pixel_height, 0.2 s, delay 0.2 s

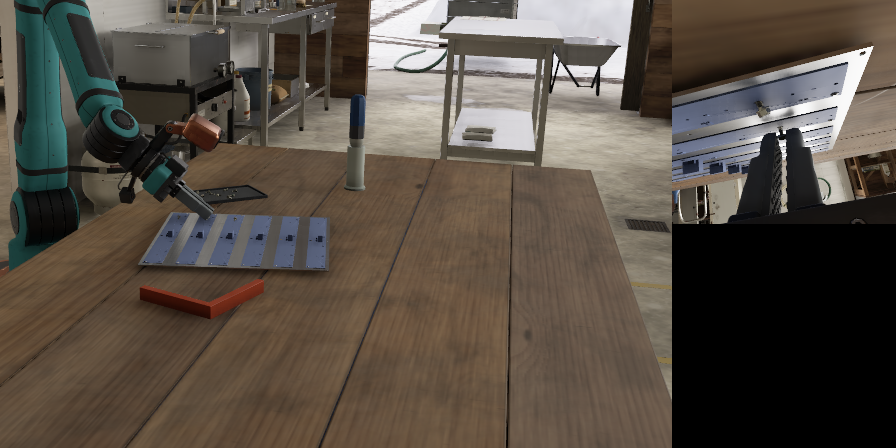R -231 476 1652, 78 63 -3, 4 0 100, 6. Base. Camera 502, 1 29 96, 100 -3 0

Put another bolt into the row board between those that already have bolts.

R205211025500500500515 B500500500
